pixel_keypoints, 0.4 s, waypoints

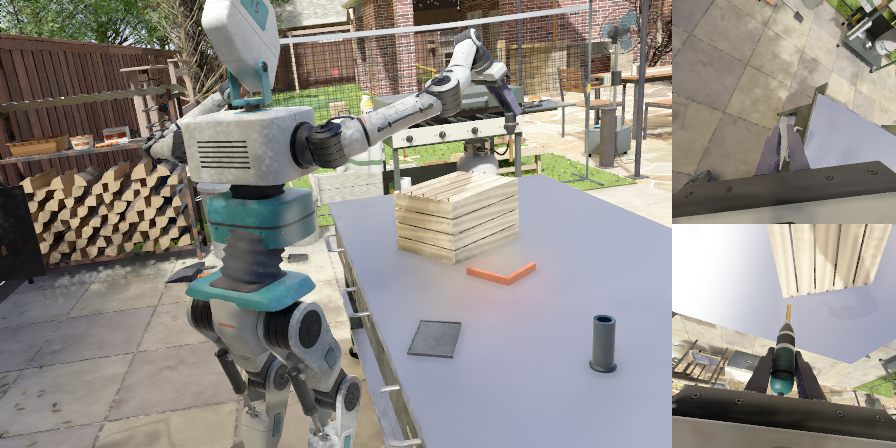R 533 -343 1698, 62 67 41, -34 -24 91, 34. L -286 -267 2057, 27 67 69, 69 -63 35, 12. Base. Camera 1380, -11 -95 -29

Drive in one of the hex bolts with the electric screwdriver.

R653295507675340516671339497 L409351500 B500500500
